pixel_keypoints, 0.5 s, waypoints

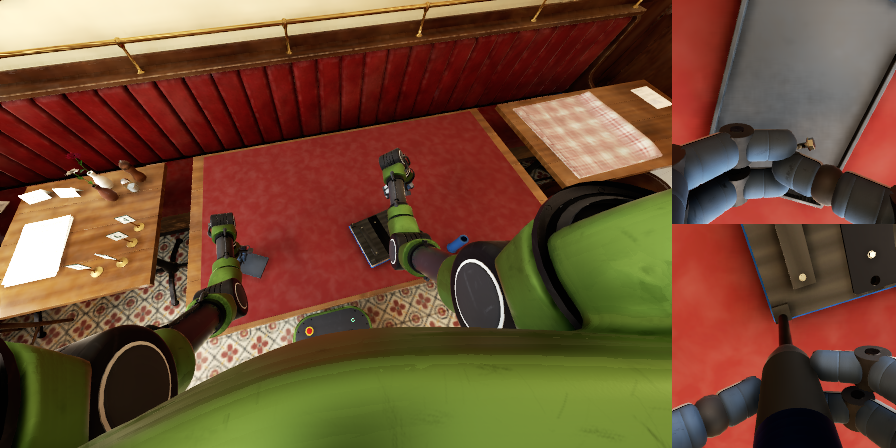R 264 -131 997, -2 46 89, -97 19 -12, 18, tips 0 -17 126, 12 21 130, -12 15 129. L -409 160 980, 0 44 90, -3 90 -44, 0, tips 0 3 128, 12 -2 130, -12 -3 130. Base. Camera 1738, 0 -45 -89

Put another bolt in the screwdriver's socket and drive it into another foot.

R564432511560457509555458511t500516490i500482492m500489494 L395539501406556501407550501t500498499i500503498m500503499 B500500500
